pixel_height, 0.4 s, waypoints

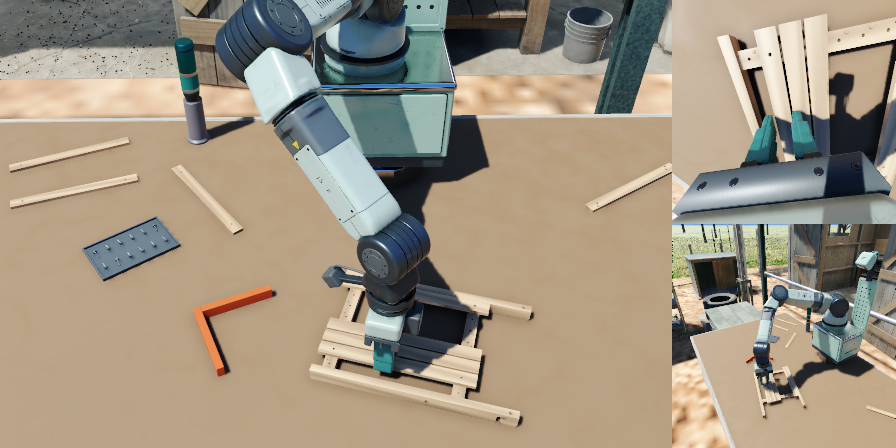R 71 880 679, 0 100 0, 27 0 96, 24. Camera 915, 0 67 74, 100 0 0

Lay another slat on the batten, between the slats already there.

R384349043500501500512
